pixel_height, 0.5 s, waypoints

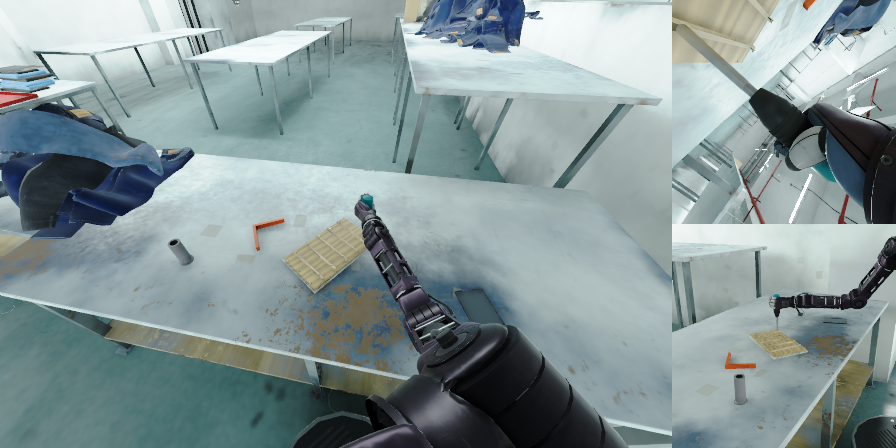R 124 520 633, 51 5 86, -86 7 50, 0, tips 14 38 101, 17 43 103, 4 39 101, -10 39 101, -23 52 92. Base. Head -34 44. Camera 694, 0 70 71, 100 0 0

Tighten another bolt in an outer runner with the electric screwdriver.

R372201170490500507500t506520491i499481490m500501500r500499500l501499500 B500500500 E498500
